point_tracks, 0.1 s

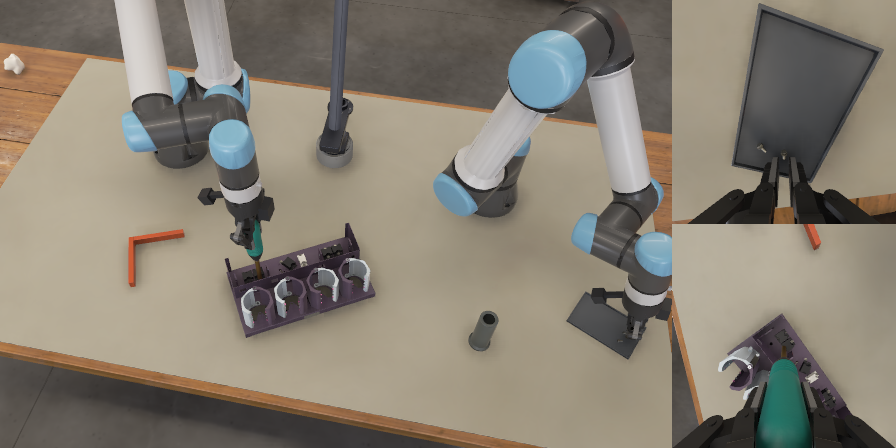R -175 20 1278, 2 58 81, 27 -79 56, 36. L 651 230 1341, 19 64 74, 38 -75 54, 10. Camera 2011, 0 -59 -81
0: (243.3, 197.0, 1.181)
1: (246.6, 243.2, 1.263)
2: (255.8, 222.0, 1.294)
10: (641.8, 297.8, 1.252)
11: (632.8, 322.2, 1.350)
12: (631.1, 333.7, 1.333)

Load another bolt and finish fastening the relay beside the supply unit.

0: (243.6, 197.7, 1.183)
1: (247.4, 241.9, 1.268)
2: (255.1, 224.4, 1.294)
10: (641.2, 298.2, 1.254)
11: (632.2, 322.5, 1.351)
12: (630.6, 334.1, 1.335)
